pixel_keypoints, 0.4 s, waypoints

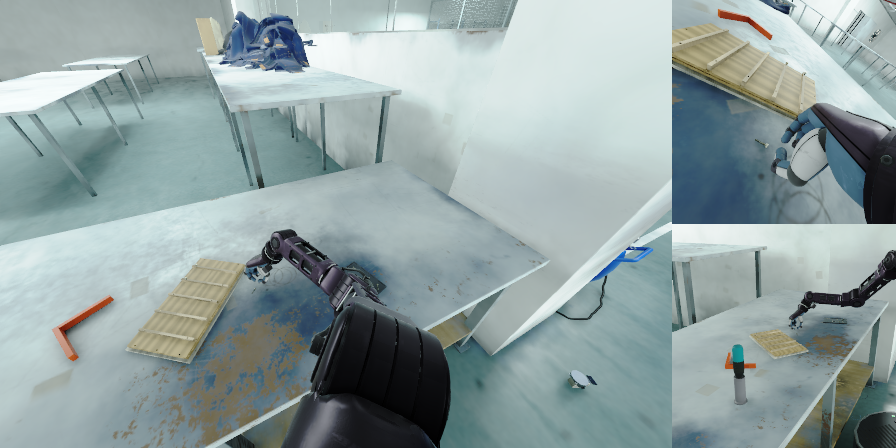R -255 189 750, -8 89 45, -94 -22 27, 2, tips 15 29 90, 15 50 92, 5 37 62, -9 34 56, -18 33 50. Base. Head -70 39. Camera 640, 0 -78 -63

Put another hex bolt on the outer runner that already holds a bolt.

R416544497422591497416587497t500500500i500500499m500500500r500500500l500500500 B500500500 E500500
